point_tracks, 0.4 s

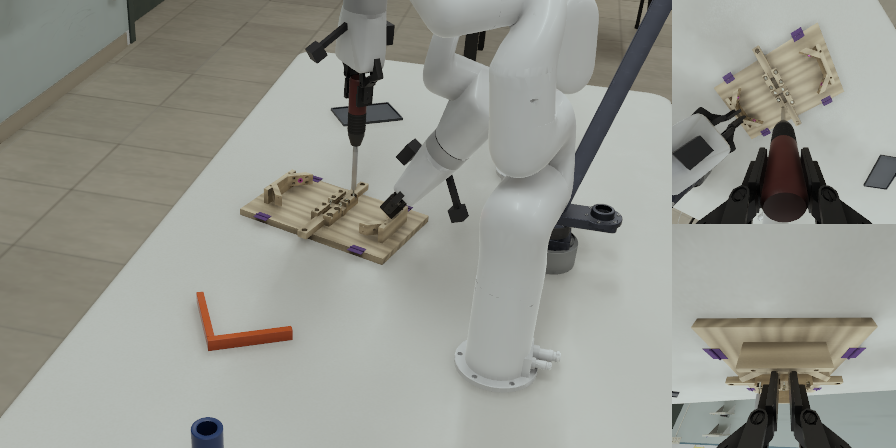R 109 -39 1680, -51 56 66, -52 42 -75, 11. L 41 -244 1669, -6 86 51, -50 -47 73, 34. Camera 896, 4 -86 -51
0: (433.0, 161.9, 1.601)
1: (399.0, 198.4, 1.691)
2: (391.0, 205.2, 1.668)
10: (362.5, 23.5, 1.608)
11: (350.1, 82.6, 1.689)
12: (365.5, 93.4, 1.650)

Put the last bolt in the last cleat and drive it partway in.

0: (433.3, 163.5, 1.604)
1: (399.5, 199.9, 1.694)
2: (391.5, 206.8, 1.671)
10: (362.6, 24.6, 1.609)
11: (354.8, 86.9, 1.678)
12: (360.6, 90.9, 1.663)
